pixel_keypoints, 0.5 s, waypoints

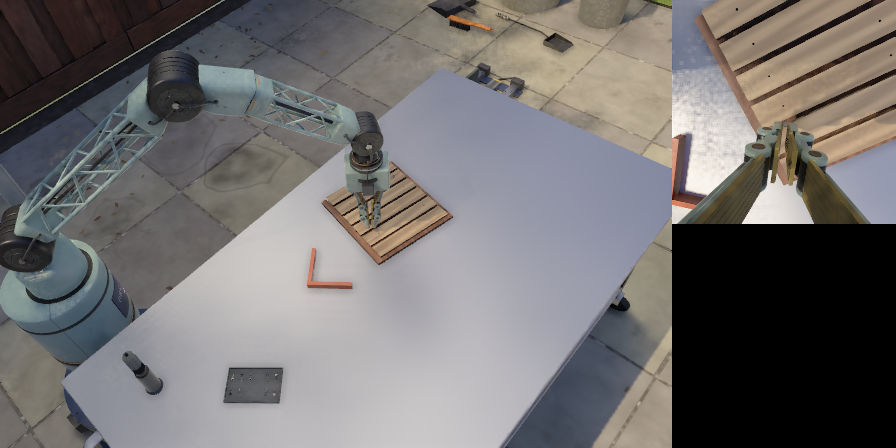R 103 -14 1702, 9 64 76, 100 -7 -6, 6. Base. Camera 1404, -10 -62 -78

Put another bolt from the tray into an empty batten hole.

R557419530555449537560448538
